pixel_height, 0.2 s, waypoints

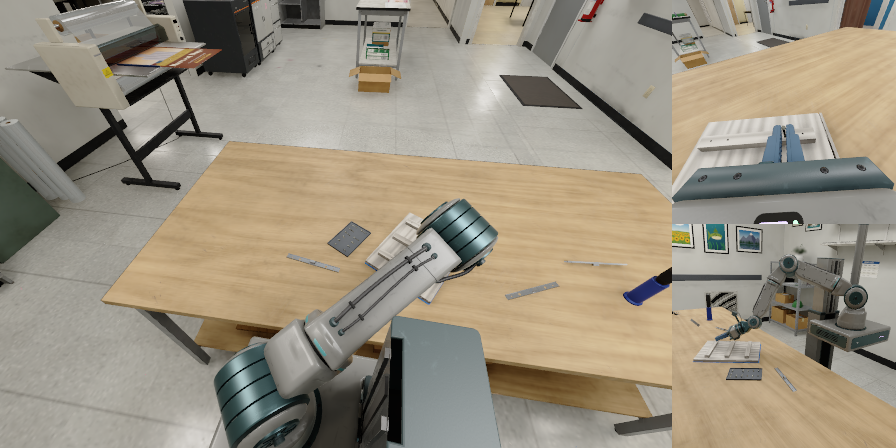R 377 725 622, 58 43 69, 77 0 -64, 6. Base. Head -80 47. Camera 787, 0 73 68, 100 0 0

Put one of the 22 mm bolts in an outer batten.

R443234062500500500494 B500500500
